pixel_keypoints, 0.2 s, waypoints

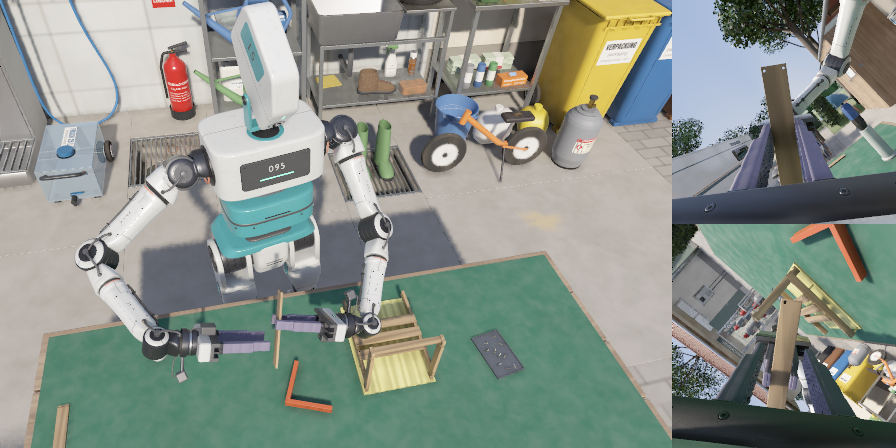R -189 299 1333, 93 6 37, -36 -20 91, 52. L -149 252 1340, -92 -12 -39, -36 -19 91, 29. Base. Camera 1395, 4 -70 -71

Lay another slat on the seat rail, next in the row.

R367675491417682492412666492 L490645503445639501448648508
